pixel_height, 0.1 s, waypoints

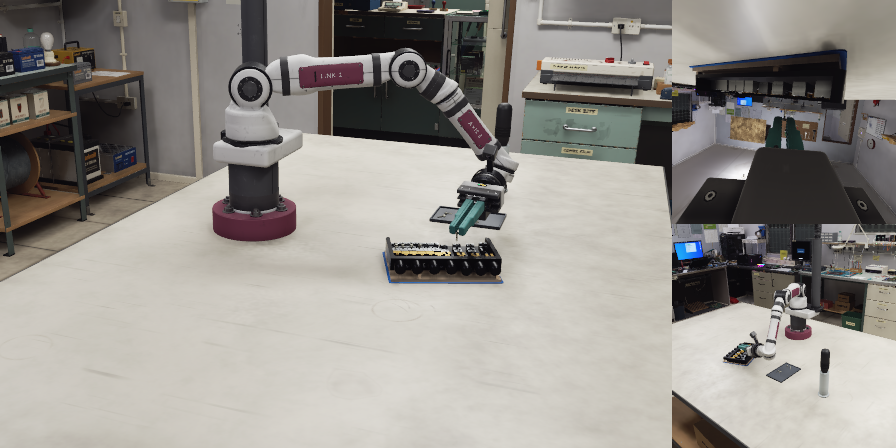R 227 461 1308, -47 23 -85, 88 0 -48, 6. Camera 532, 0 33 94, 100 -1 0

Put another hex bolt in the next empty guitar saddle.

R452228066500500500494
